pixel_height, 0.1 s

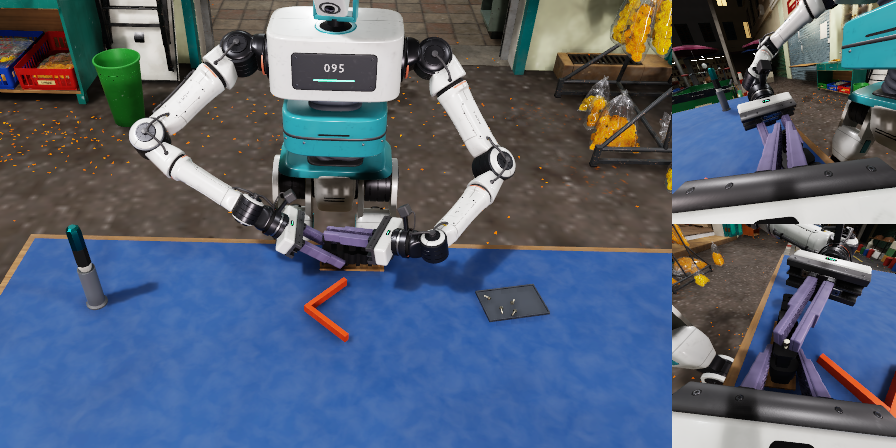R 18 1055 1154, 84 55 -1, -2 0 -100, 41. L -4 983 1155, -90 19 38, 39 0 92, 8. Base. Camera 1082, 1 64 77, 100 -1 0

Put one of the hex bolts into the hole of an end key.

R338255027500500500460 L330233096500503499496 B500500500
